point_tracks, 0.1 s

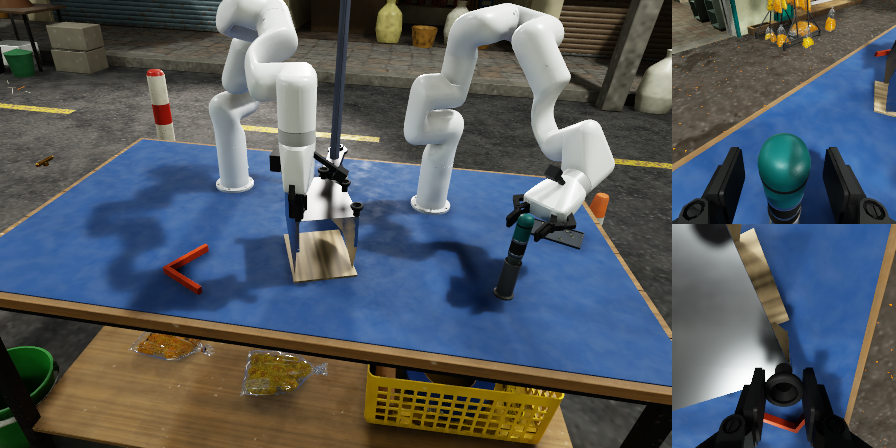R -84 -44 982, -3 85 53, -15 52 -84, 29. L 424 2 986, -77 56 -30, -59 -44 67, 63. Camera 705, 4 -85 -53
0: (296.3, 152.7, 0.918)
1: (299.6, 198.0, 1.002)
2: (294.7, 208.7, 0.961)
10: (559.4, 194.6, 1.023)
11: (510.2, 215.8, 1.014)
12: (542.9, 232.4, 0.958)

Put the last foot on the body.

0: (296.3, 152.6, 0.918)
1: (300.4, 196.1, 1.009)
2: (293.7, 210.6, 0.954)
